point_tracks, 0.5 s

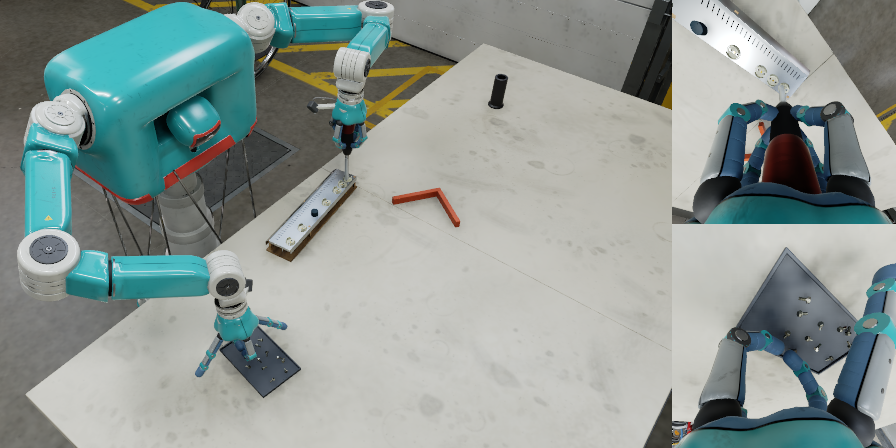R -186 260 1261, 8 79 61, 58 47 -67, 4, tips 0 -9 111, 96 0 108, 0 8 111, -96 0 109. L 29 -202 1537, -3 71 71, -78 -46 43, 22, tips 0 18 120, 18 0 120, 0 -17 119, -18 0 120. Base. Camera 1091, 0 -71 -70
0: (232.3, 310.1, 1.188)
1: (239.9, 348.3, 1.269)
2: (245.5, 355.4, 1.253)
3: (0.000, -0.009, 0.111)
4: (0.096, 0.000, 0.108)
5: (0.000, 0.008, 0.111)
6: (-0.096, 0.000, 0.109)
10: (349.2, 99.5, 1.452)
11: (340.2, 137.3, 1.545)
12: (353.6, 144.3, 1.528)
13: (0.000, 0.018, 0.120)
14: (0.018, 0.000, 0.120)
15: (0.000, -0.017, 0.119)
16: (-0.018, 0.000, 0.120)
base: (0.000, 0.000, 0.000)

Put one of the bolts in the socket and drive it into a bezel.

0: (232.2, 310.1, 1.188)
1: (239.8, 348.2, 1.269)
2: (245.5, 355.5, 1.253)
5: (0.000, 0.009, 0.111)
10: (349.5, 99.8, 1.449)
11: (342.7, 138.8, 1.539)
12: (351.4, 143.3, 1.528)
13: (0.000, -0.001, 0.109)
14: (-0.009, 0.005, 0.101)
15: (0.001, 0.006, 0.104)
16: (0.008, 0.006, 0.103)
